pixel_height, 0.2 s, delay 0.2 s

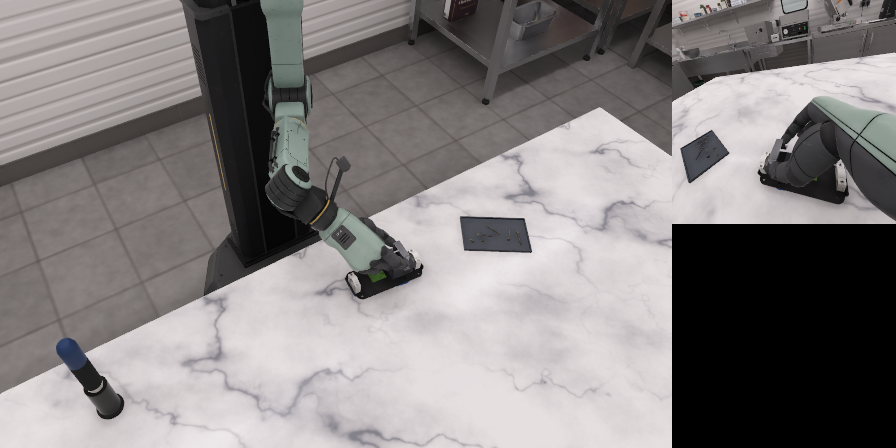R 125 923 705, 65 71 28, 41 -1 -91, 24, tips 19 26 149, 20 84 150, 8 54 76, -13 52 68. Camera 996, 0 76 65, 100 0 0

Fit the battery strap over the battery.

R394254063500500500485t501513498i502488497m500500500r500500500
